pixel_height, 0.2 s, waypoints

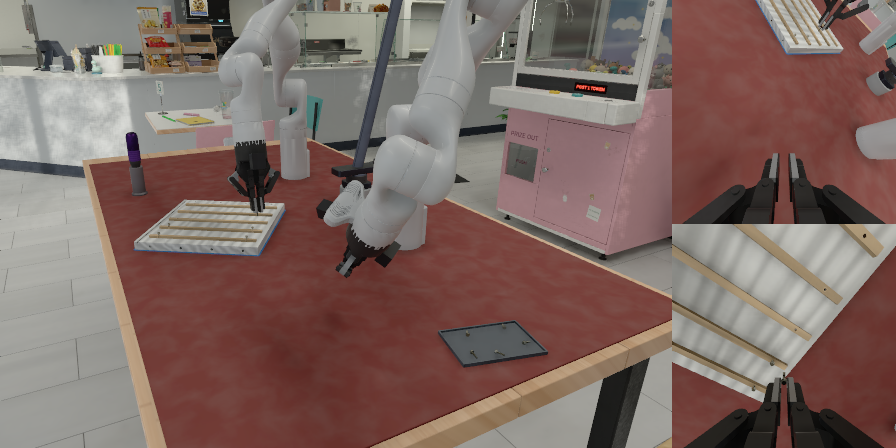R -190 395 1154, 9 98 -18, 89 0 46, 6. L 28 397 829, -24 73 64, 53 -45 72, 10. Camera 489, 0 36 93, 100 0 0

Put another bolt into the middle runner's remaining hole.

R257203080504500502494 L373266090493488480501
